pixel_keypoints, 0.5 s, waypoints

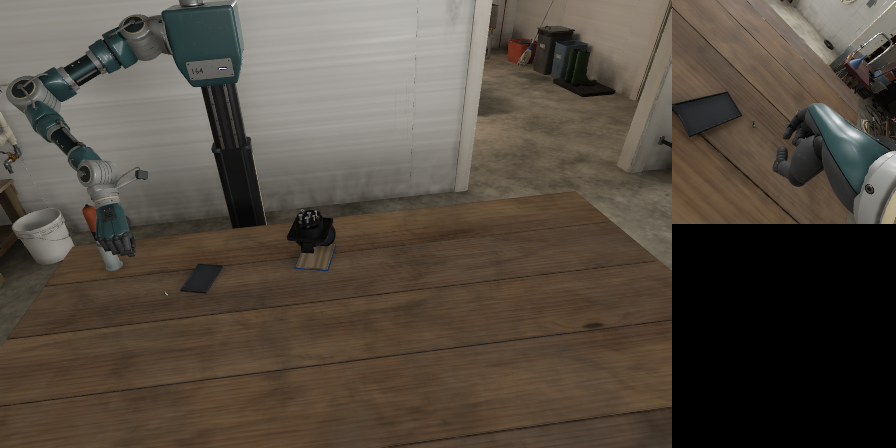R -542 75 1103, 13 80 59, 35 52 -78, 5, tips 18 32 106, 18 61 108, 6 44 74, -10 40 66, -21 39 59. Base. Camera 761, -6 -83 -56

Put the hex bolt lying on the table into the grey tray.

R291505515312557506308563511t500500499i500501500m500500500r500500500l500500501 B500500500
